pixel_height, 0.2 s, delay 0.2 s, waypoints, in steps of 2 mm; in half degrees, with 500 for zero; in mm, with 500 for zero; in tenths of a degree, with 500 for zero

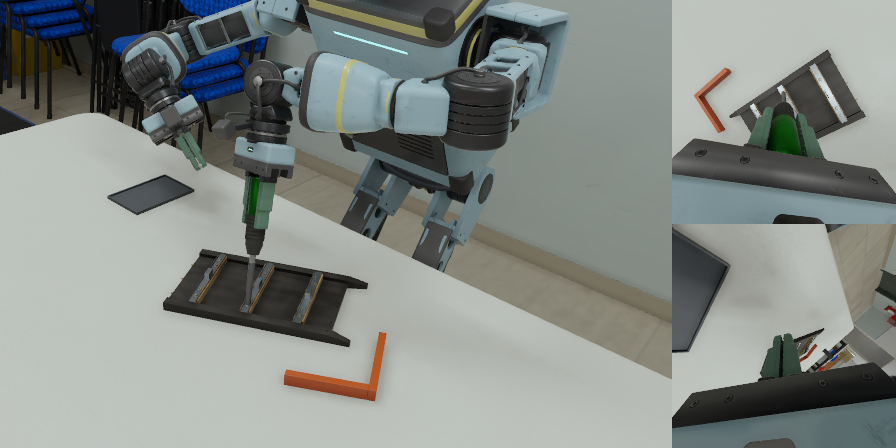R -223 605 1251, 56 71 -44, 83 -45 33, 2. L -83 548 950, -7 93 -36, -54 27 80, 31. Base. Camera 1461, 4 50 87, 100 -8 0

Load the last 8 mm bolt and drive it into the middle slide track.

R232175430424469489498 L257214456489500502469 B500500500
